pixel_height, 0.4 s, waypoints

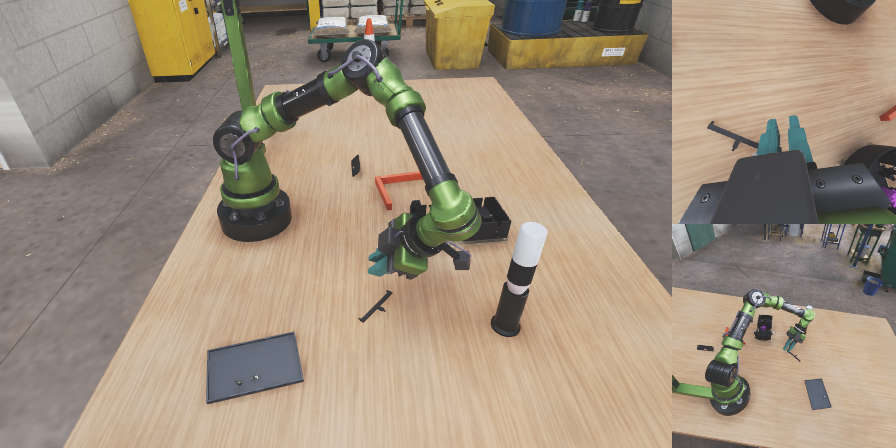R 50 522 568, -47 78 41, 11 -41 91, 15. Camera 579, -3 60 80, 100 5 0

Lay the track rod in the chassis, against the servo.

R378285043475547535500
